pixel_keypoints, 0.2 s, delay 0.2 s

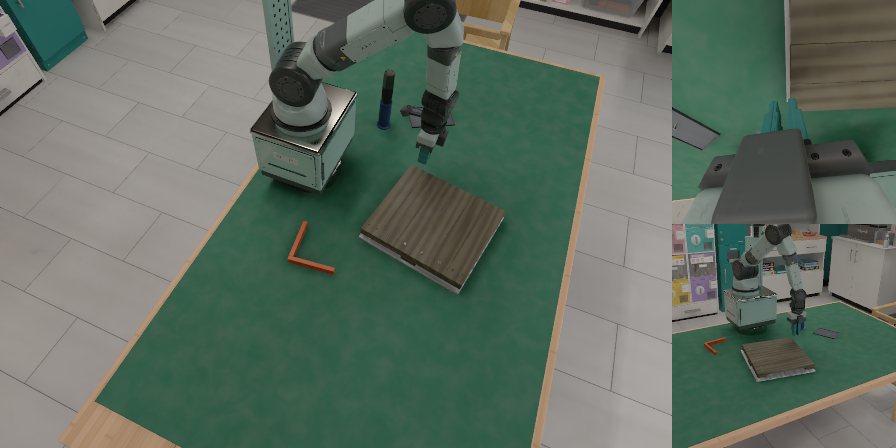R 264 -200 1371, -2 56 83, -44 74 -51, 13. Camera 1108, 0 -56 -83

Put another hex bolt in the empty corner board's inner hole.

R595322550597365540591373542
